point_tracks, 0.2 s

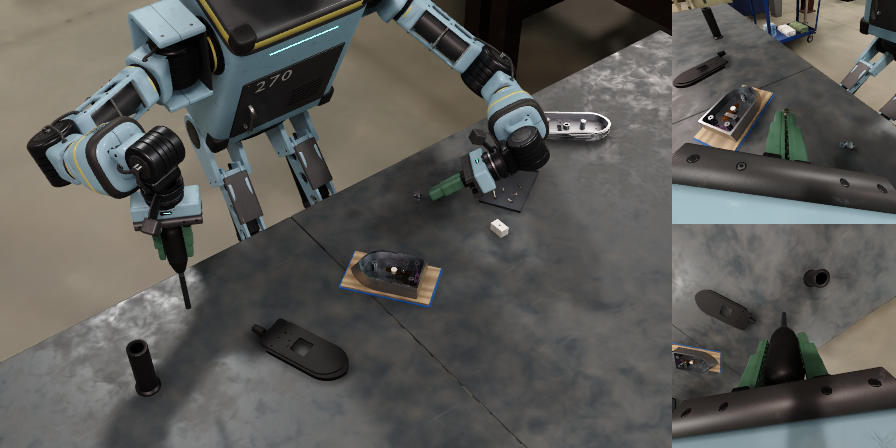R -273 44 1581, 4 73 69, -99 12 -8, 35. L 206 -65 1921, -87 42 26, 3 -49 87, 2. Base. Camera 2164, -4 -72 -69
0: (163.5, 196.2, 1.499)
1: (191.2, 246.8, 1.583)
2: (158.6, 250.8, 1.579)
10: (487.3, 166.6, 1.890)
11: (434.1, 189.4, 1.931)
12: (434.8, 194.2, 1.912)
base: (0.000, 0.000, 0.000)

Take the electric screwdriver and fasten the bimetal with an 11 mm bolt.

0: (190.1, 182.4, 1.516)
1: (206.0, 233.3, 1.601)
2: (194.9, 236.8, 1.596)
10: (475.3, 178.1, 1.885)
11: (417.9, 192.7, 1.909)
12: (419.3, 198.1, 1.892)
